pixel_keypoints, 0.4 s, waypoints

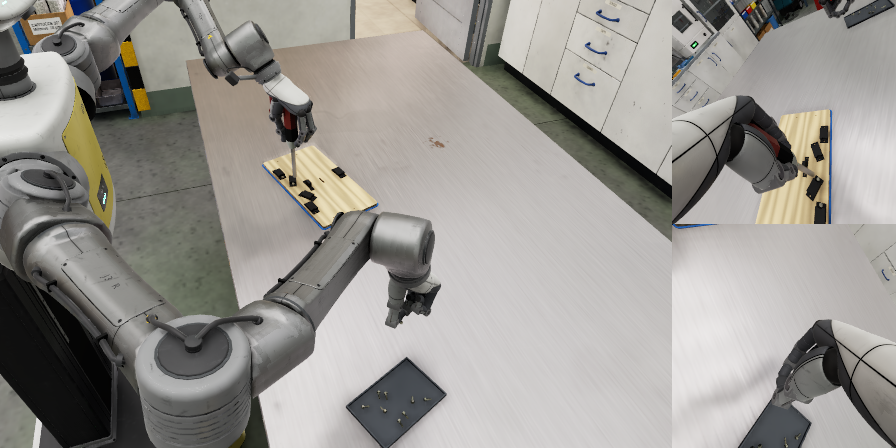R 111 172 873, -19 88 44, 62 -24 75, 0, tips 19 44 122, 20 56 123, 7 48 69, -11 46 62. L -105 -202 1174, -4 74 68, -92 -29 25, 19, tips 15 -31 134, 20 -67 135, 4 -66 133, -11 -46 60. Base. Camera 794, 0 -74 -67

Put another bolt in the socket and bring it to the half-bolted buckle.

R561535531557620540559609540t498505498i501496498m500500500r500499500 L454303500451370499459374502t496456479i502526489m501515493r500501500
